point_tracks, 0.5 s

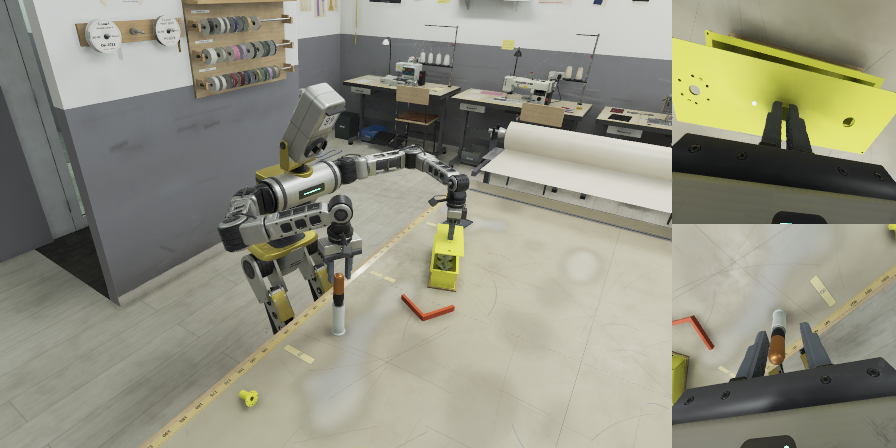R 9 146 1226, -1 88 47, -91 18 -36, 40. L 433 45 1663, -3 92 39, 25 -37 89, 8. Base. Camera 982, 1 -88 -48
0: (339.1, 238.1, 1.169)
1: (348.2, 272.9, 1.236)
2: (328.4, 277.8, 1.215)
10: (454.1, 205.1, 1.616)
11: (449.7, 233.5, 1.675)
12: (449.6, 236.3, 1.651)
base: (0.000, 0.000, 0.000)

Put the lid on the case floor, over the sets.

0: (338.9, 238.0, 1.169)
1: (348.0, 272.9, 1.236)
2: (328.2, 277.8, 1.215)
10: (452.0, 204.8, 1.621)
11: (447.5, 233.7, 1.675)
12: (447.4, 235.7, 1.657)
base: (0.000, 0.000, 0.001)
